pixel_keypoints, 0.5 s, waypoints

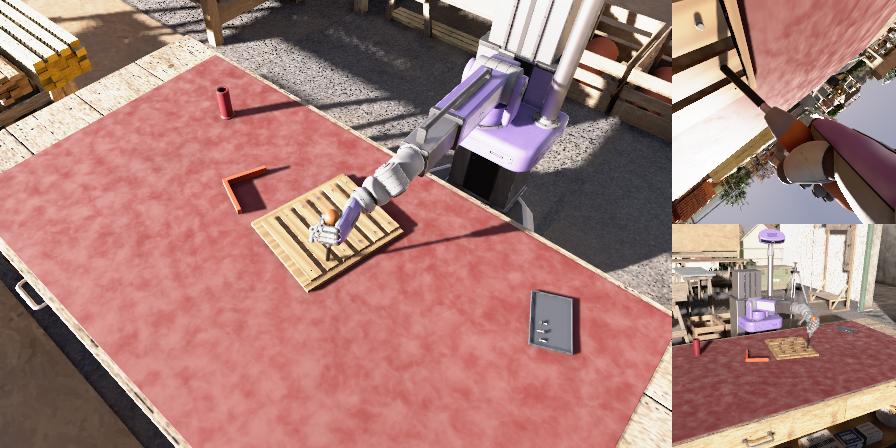R -71 13 1189, -100 2 5, 1 95 -31, 0, tips 36 65 102, 19 31 73, 6 29 74, -8 26 68, -20 27 68. Base. Camera 1092, 0 -63 -77

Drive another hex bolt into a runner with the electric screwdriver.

R529533491477522478476535483t498504497i501500490m499500497r500502484l503501485 B500500500
